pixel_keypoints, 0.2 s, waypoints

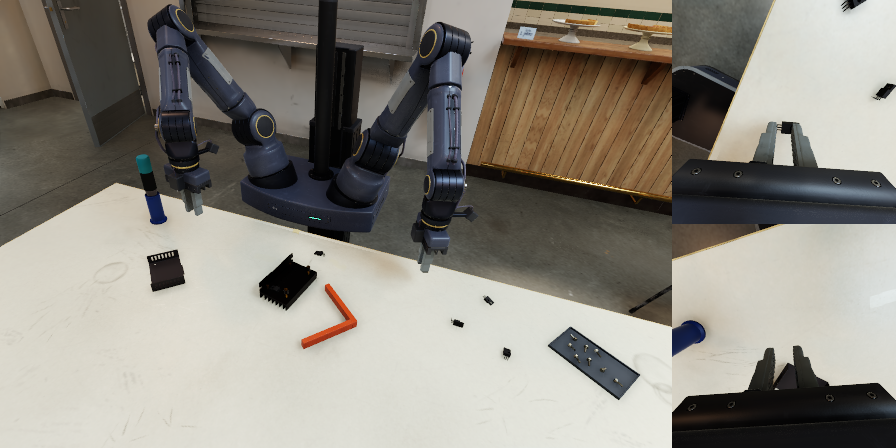R -376 -41 973, -6 82 57, 87 32 -37, 22. L 220 98 925, -6 82 57, 7 58 -81, 18. Base. Camera 1420, 6 -82 -57

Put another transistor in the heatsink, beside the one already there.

R350414500 L589492484580557489578545483
